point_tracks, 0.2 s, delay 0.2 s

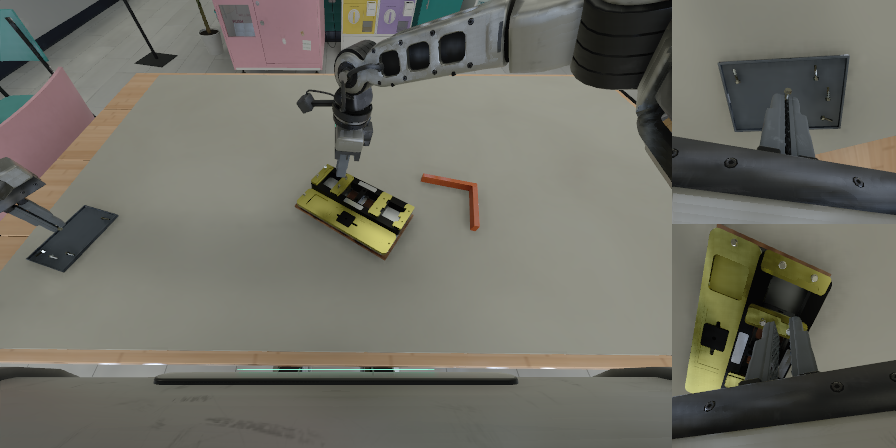R 12 -125 543, -12 54 83, 0 -84 55, 12. L -565 -1 483, 8 54 84, -55 73 -42, 2. Base. Head 0 57. Camera 466, 0 -55 -84
0: (349.0, 119.2, 0.444)
1: (340.3, 172.5, 0.535)
2: (340.2, 162.2, 0.552)
10: (-28.8, 181.0, 0.382)
11: (45.8, 226.4, 0.478)
12: (57.3, 218.4, 0.487)
base: (0.000, 0.000, 0.000)
head: (0.000, 0.994)

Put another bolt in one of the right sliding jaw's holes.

0: (322.3, 118.7, 0.419)
1: (307.5, 173.0, 0.507)
2: (308.4, 162.2, 0.524)
10: (20.0, 167.9, 0.388)
11: (95.3, 215.2, 0.479)
12: (104.3, 205.7, 0.489)
